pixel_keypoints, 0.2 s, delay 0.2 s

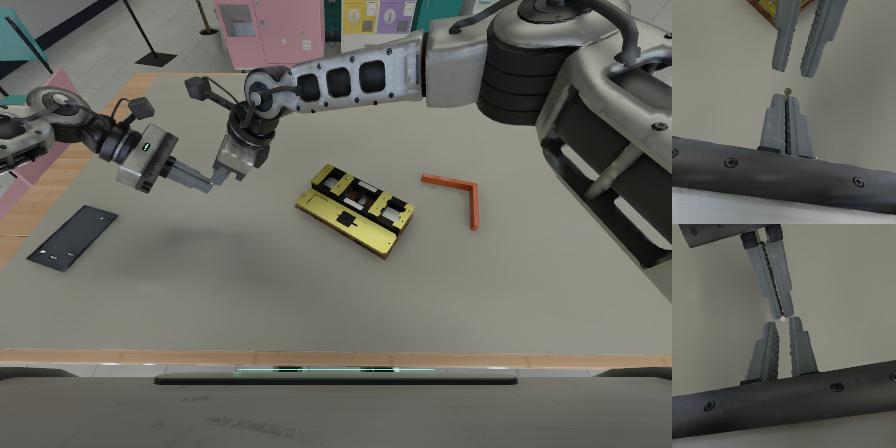R -223 -94 462, -66 41 63, 0 -84 55, 12. L -262 -78 485, 70 39 60, -1 84 -54, 2. Base. Head 0 57. Camera 466, 0 -55 -84

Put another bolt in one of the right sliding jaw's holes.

R408365497379434496383416496 L300389501370448496374431503 B500500500
